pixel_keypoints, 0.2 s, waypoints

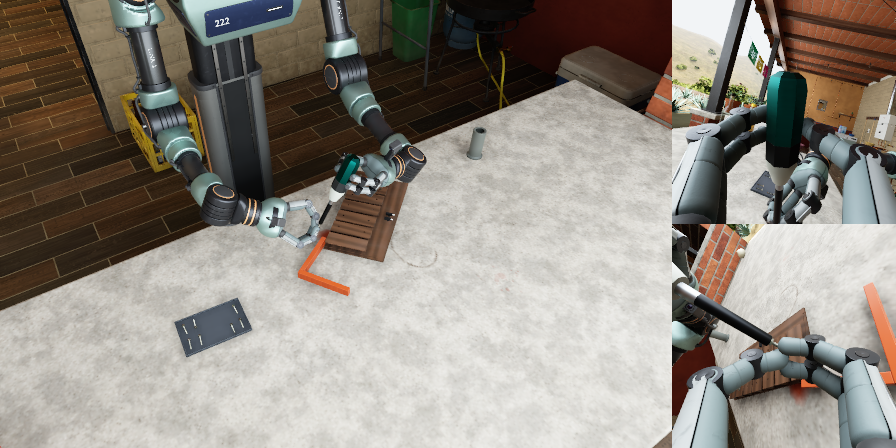R -41 9 1199, 90 21 38, -24 97 2, 0, tips 0 -5 129, 12 3 130, -12 3 130. L 23 -105 1102, -66 18 -73, -62 -69 38, 27, tips 0 23 145, 12 -21 147, -12 -21 146. Base. Camera 964, 0 -71 -70

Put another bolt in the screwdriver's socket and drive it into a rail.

R433487499t500504498i500498499m500498499 L543417500505418497515432502t500474489i500523491m500522490 B500500500
